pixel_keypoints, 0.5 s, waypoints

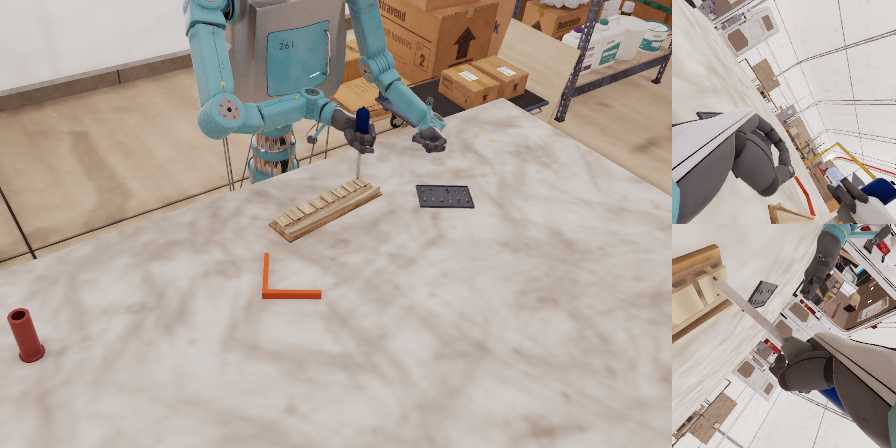R 81 -193 1647, 26 67 -69, 96 -11 26, 0, tips 37 65 102, 19 34 73, 6 33 72. L 224 -222 1775, -72 18 -67, -65 -50 57, 0, tips 17 -42 106, 20 -51 107, 7 -45 63. Base. Camera 1060, 6 -77 -64

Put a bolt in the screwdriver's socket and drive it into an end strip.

R517348502527388502534387502t498505497i503512482m501510483 L607372500t503485491i502513491m500500500
